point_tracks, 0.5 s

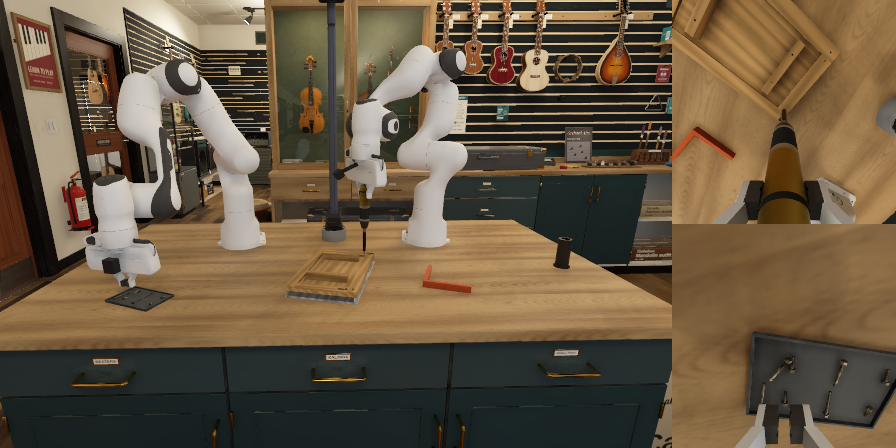R -567 157 1032, 1 96 26, 97 5 -22, 8. L 93 -98 1214, 0 97 26, -42 -23 88, 31. Camera 463, -1 -97 -26
0: (119.0, 238.9, 1.000)
1: (121.6, 280.6, 1.035)
2: (130.4, 281.5, 1.028)
10: (364.6, 154.2, 1.183)
11: (360.2, 191.0, 1.236)
12: (368.0, 193.6, 1.191)

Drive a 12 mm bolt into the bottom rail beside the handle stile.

0: (119.0, 238.8, 1.000)
1: (121.4, 280.6, 1.035)
2: (130.5, 281.5, 1.028)
10: (364.7, 155.4, 1.184)
11: (362.5, 192.9, 1.224)
12: (365.5, 193.9, 1.206)
